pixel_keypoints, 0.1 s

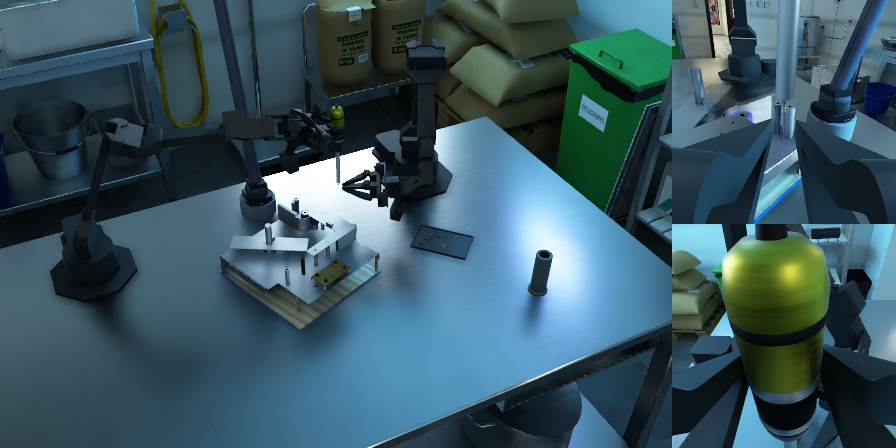R 8 -231 1850, 80 -6 59, 53 52 -67, 34. L 28 -94 1956, -99 10 11, 3 -62 79, 13. Camera 1308, -1 -78 -63

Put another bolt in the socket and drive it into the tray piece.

R462354499498348497507361500 L560437499514440498514449501
